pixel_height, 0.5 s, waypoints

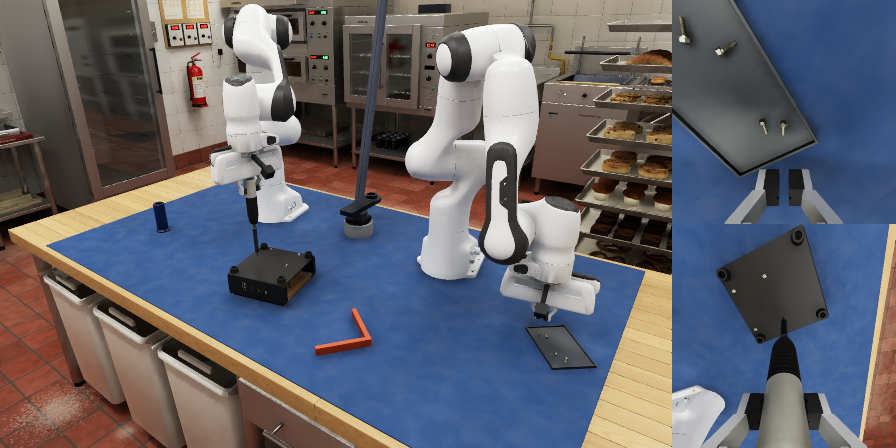R -242 428 1219, 0 100 1, -74 0 -67, 30. L 469 671 958, 0 100 -1, -88 0 48, 7. Camera 717, -1 40 91, 100 3 0

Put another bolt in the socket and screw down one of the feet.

R250191277500500500470 L542313046500500500501
